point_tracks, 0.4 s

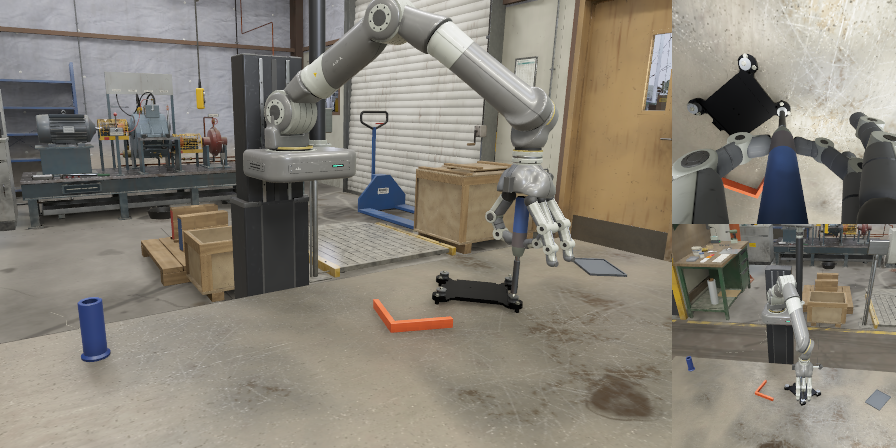R 396 45 1056, -1 98 21, 58 17 -79, 22, tips 0 -26 157, 30 94 176, 0 20 160, -30 94 176. Base. Camera 426, 0 -98 -22
0: (523.4, 188.9, 1.031)
1: (510.1, 242.1, 1.073)
2: (527.4, 246.2, 1.039)
3: (0.000, -0.026, 0.157)
4: (0.030, 0.094, 0.176)
5: (0.000, 0.020, 0.160)
6: (-0.030, 0.094, 0.176)
base: (0.000, 0.000, 0.000)

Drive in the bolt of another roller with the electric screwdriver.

0: (523.2, 191.2, 1.032)
1: (512.7, 244.9, 1.068)
2: (524.0, 247.6, 1.046)
3: (0.000, -0.011, 0.150)
5: (0.000, -0.005, 0.145)
